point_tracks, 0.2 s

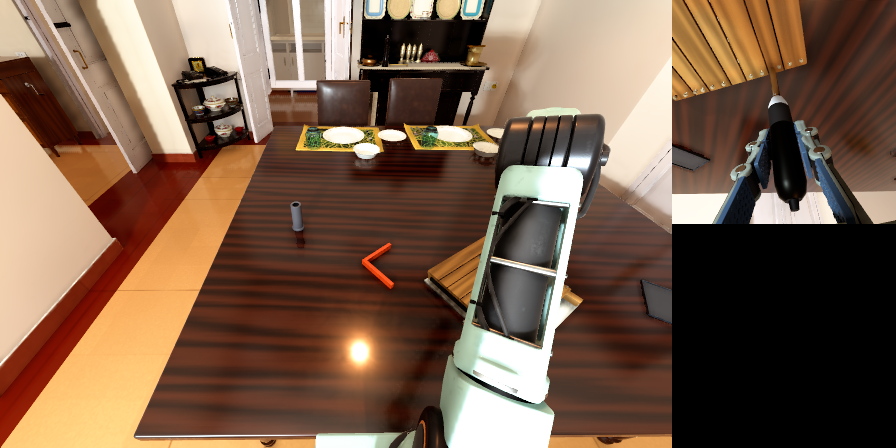R 572 -47 788, 41 49 77, -54 -55 64, 29. Base. Camera 688, 0 -76 -65
0: (531.9, 183.3, 0.696)
1: (533.6, 211.7, 0.772)
2: (517.3, 203.3, 0.804)
base: (0.000, 0.000, 0.000)

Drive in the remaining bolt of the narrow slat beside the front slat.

0: (529.5, 187.5, 0.705)
1: (526.6, 212.8, 0.790)
2: (519.9, 209.3, 0.803)
